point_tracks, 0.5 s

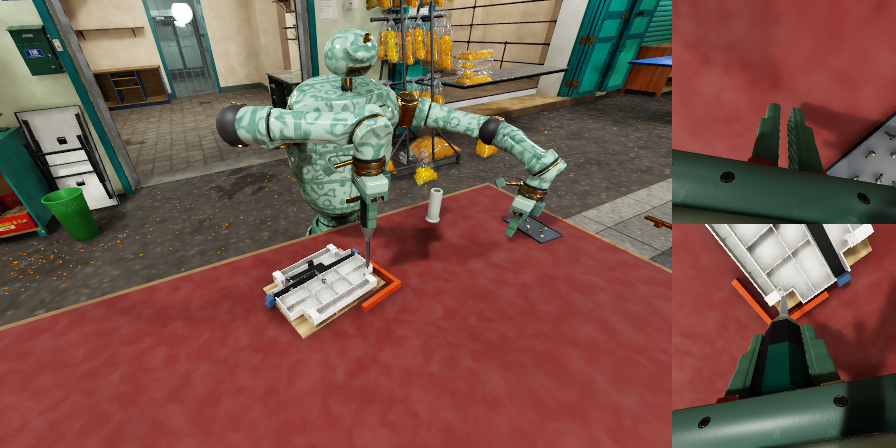R 76 -13 710, 5 83 56, -25 -53 81, 33. L 528 22 918, -14 84 52, 69 -30 66, 9. Base. Camera 598, -5 -83 -55
0: (367.8, 170.1, 0.644)
1: (371.2, 223.7, 0.689)
2: (363.7, 212.0, 0.732)
10: (528.3, 195.0, 0.855)
11: (511.1, 228.8, 0.928)
12: (508.1, 231.8, 0.909)
base: (0.000, 0.000, 0.000)

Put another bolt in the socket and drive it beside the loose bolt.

0: (367.5, 175.7, 0.651)
1: (368.7, 224.5, 0.709)
2: (365.9, 220.0, 0.725)
10: (546.7, 188.2, 0.884)
11: (535.4, 221.2, 0.957)
12: (529.9, 224.0, 0.944)
